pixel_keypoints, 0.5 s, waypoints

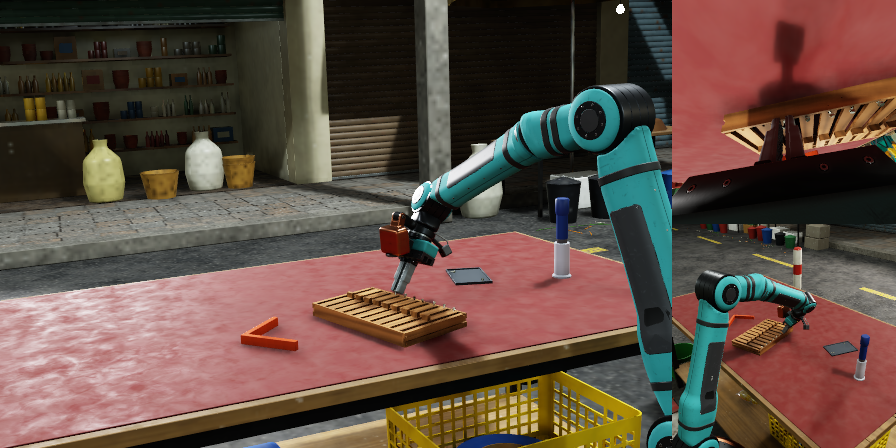R 148 151 1793, -39 91 -17, 62 12 -78, 6. Base. Camera 532, -5 -98 -19

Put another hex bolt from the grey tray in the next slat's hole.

R580525500555591503567596497 B500500500
